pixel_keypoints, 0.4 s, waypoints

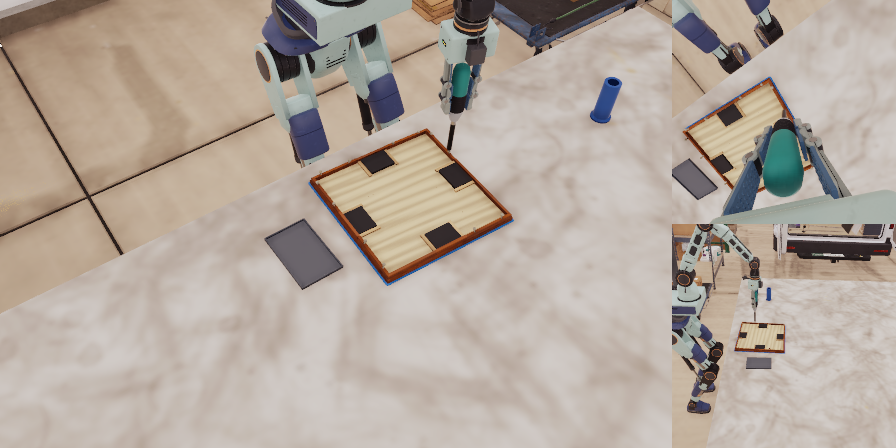R 249 -253 1393, 1 62 78, 96 -22 16, 35. Base. Camera 1099, -1 -63 -78

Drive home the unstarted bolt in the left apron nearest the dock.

R628244501615317503624314499 B500500500
